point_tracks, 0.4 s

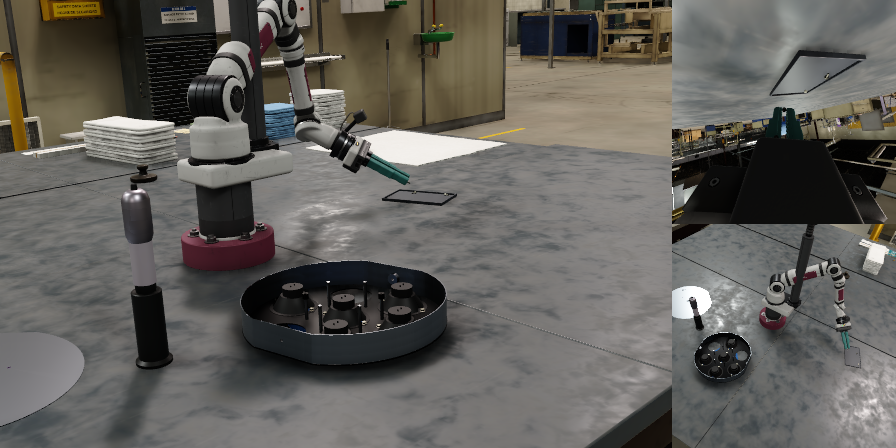R 152 -104 1741, 88 47 5, 21 -49 84, 6. Camera 435, -5 -96 -27
0: (355.4, 151.7, 1.735)
1: (401.4, 179.5, 1.730)
2: (403.0, 174.3, 1.752)

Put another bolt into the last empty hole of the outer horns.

0: (362.5, 147.0, 1.672)
1: (403.0, 185.1, 1.659)
2: (408.9, 177.9, 1.669)
